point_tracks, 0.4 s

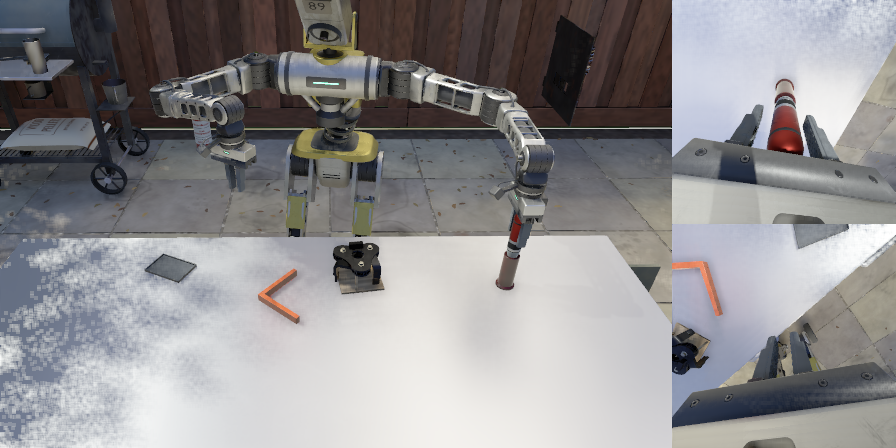R -260 -102 1379, -1 82 58, -87 -29 39, 18. L 443 25 1285, -1 81 58, -2 -58 81, 56. Base. Camera 1685, 1 -82 -58
0: (231.0, 142.8, 1.310)
1: (241.6, 186.1, 1.372)
2: (230.1, 182.4, 1.387)
10: (527.1, 191.6, 1.215)
11: (511.7, 224.2, 1.316)
12: (521.2, 242.9, 1.253)
base: (0.000, 0.000, 0.000)

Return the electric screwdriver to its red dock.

10: (527.6, 189.1, 1.212)
11: (512.2, 222.0, 1.313)
12: (521.7, 240.6, 1.251)
